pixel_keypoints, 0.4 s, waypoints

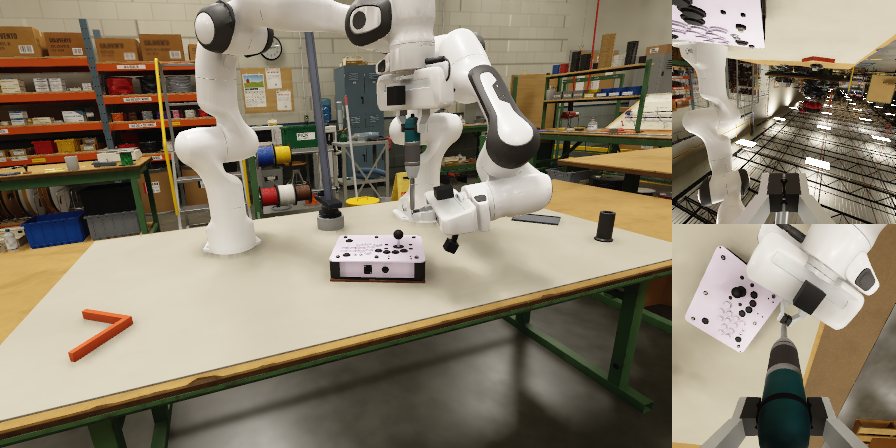R 161 -205 785, 6 95 30, 48 23 -85, 34. L 184 -21 843, -98 18 10, -3 36 -93, 2. Camera 1172, -5 -96 -29

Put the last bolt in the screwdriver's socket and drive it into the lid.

R575263501572354483578354519 L633469499581485500579482493
